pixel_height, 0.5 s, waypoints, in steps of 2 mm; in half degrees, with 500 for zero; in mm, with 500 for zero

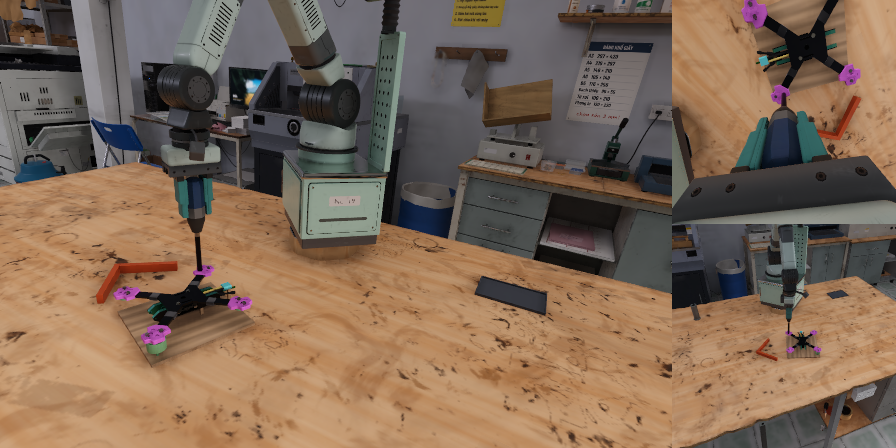R -257 272 721, 0 100 1, -80 1 -60, 34. Camera 1220, 3 37 93, 100 -7 0

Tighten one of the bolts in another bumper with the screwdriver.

R200212472511500513490
